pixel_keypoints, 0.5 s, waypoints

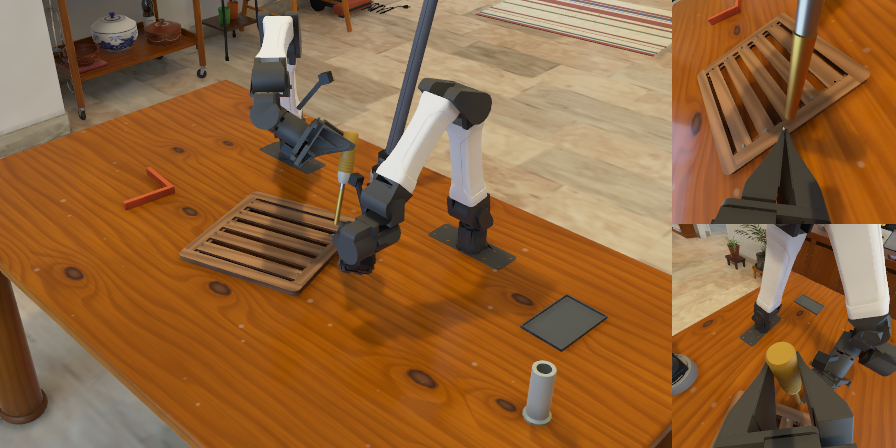R 29 -165 1703, 83 56 4, -10 23 -97, 31. L 0 29 1735, -51 31 80, 86 16 48, 1. Camera 1026, -2 -84 -54

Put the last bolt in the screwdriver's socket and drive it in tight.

R465339499514386496512391502 L530493500502520499496518501
